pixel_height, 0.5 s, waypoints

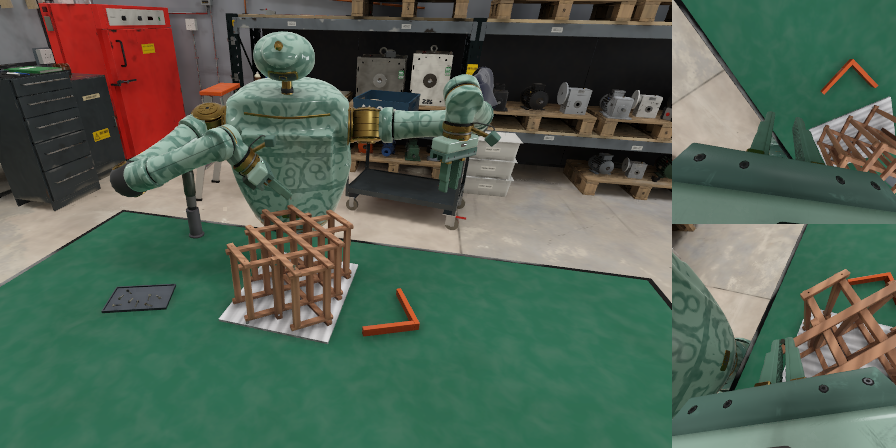R -126 416 958, 68 71 20, 29 0 -96, 6. L 282 354 883, 0 100 0, -82 0 -57, 26. Base. Camera 628, 1 47 88, 100 -2 0

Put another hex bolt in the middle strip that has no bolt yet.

R286197200500500500494 L448184274
